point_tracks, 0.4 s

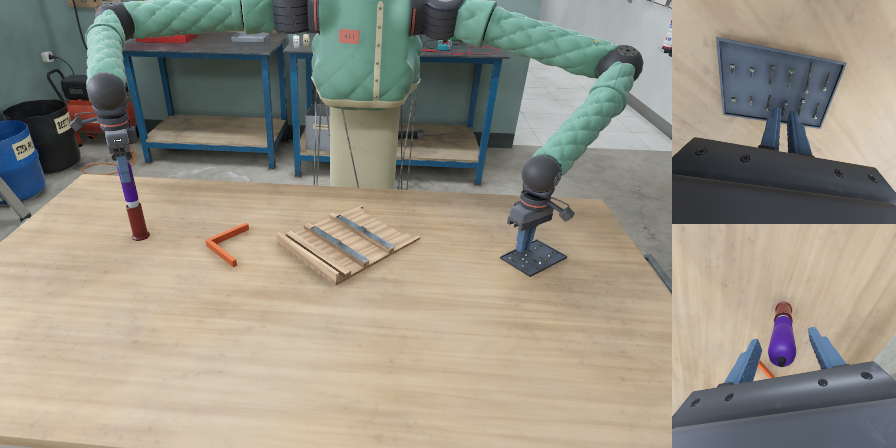R -543 -134 1284, -2 86 52, -41 -48 78, 66. L 488 57 1303, -1 85 53, -86 26 -43, 11. Base. Camera 760, 0 -85 -53
0: (113.9, 126.1, 1.222)
1: (124.9, 177.7, 1.251)
2: (122.3, 164.3, 1.318)
10: (532.2, 204.8, 1.240)
11: (518.0, 246.5, 1.296)
12: (526.4, 243.2, 1.309)
base: (0.000, 0.000, 0.000)

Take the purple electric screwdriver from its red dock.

0: (115.4, 131.7, 1.230)
1: (126.2, 182.8, 1.258)
2: (123.6, 169.2, 1.325)
10: (532.2, 204.5, 1.239)
11: (518.1, 246.2, 1.296)
12: (526.5, 242.9, 1.309)
